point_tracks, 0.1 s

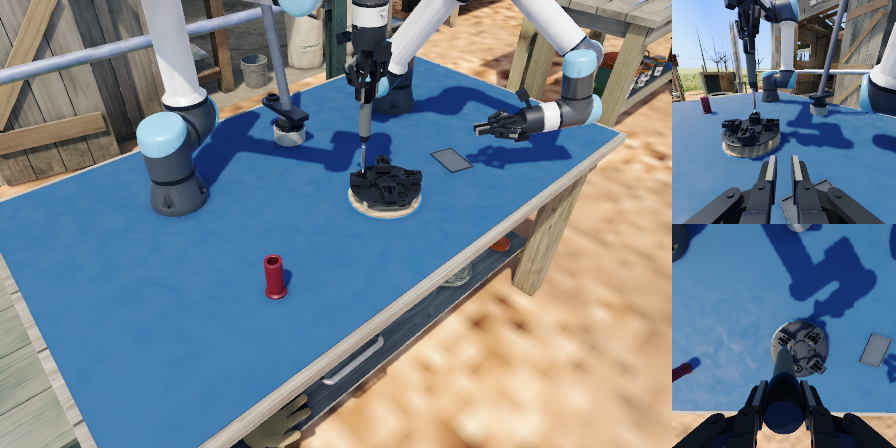R 71 -311 1099, 0 77 63, 75 -42 51, 34. L 406 -262 1301, -98 16 10, -3 -65 76, 15. Camera 788, 0 -76 -65
0: (367.9, 35.8, 1.023)
1: (357.3, 92.1, 1.085)
2: (374.1, 85.6, 1.113)
10: (527.9, 119.5, 1.289)
11: (481.4, 124.4, 1.314)
12: (484.8, 130.7, 1.288)

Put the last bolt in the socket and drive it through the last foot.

0: (367.4, 38.1, 1.026)
1: (358.2, 93.6, 1.091)
2: (372.2, 88.1, 1.114)
10: (527.8, 119.5, 1.289)
11: (481.4, 124.4, 1.314)
12: (484.7, 130.7, 1.288)
